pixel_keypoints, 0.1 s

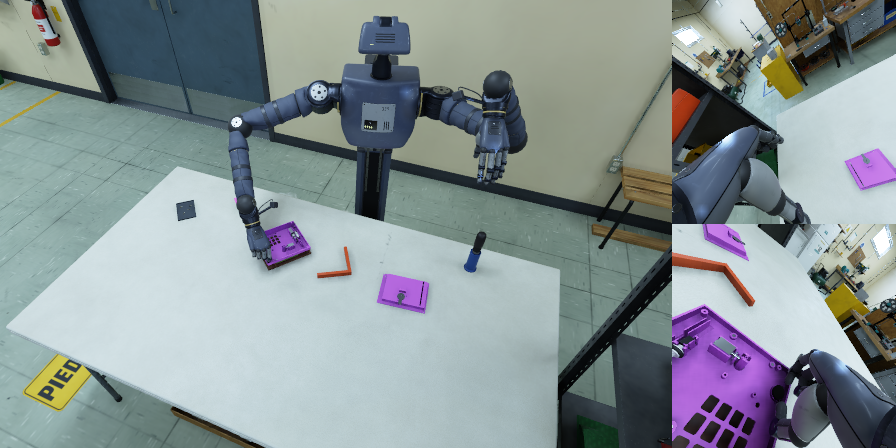R -276 127 1626, -2 72 70, 47 62 -63, 15, tips 17 26 107, 17 67 108, 7 44 70, -10 42 61, -22 40 55. L 404 -161 1174, 0 70 72, 10 -71 70, 96, tips 15 12 123, 21 -106 124, 4 -106 125, -13 -107 122, -28 -104 102. Base. Camera 2042, 0 -70 -71

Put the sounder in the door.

R424512491426541489429547494t500501500i500500500m500500503r500500501l501499503 L652359500 B500500500
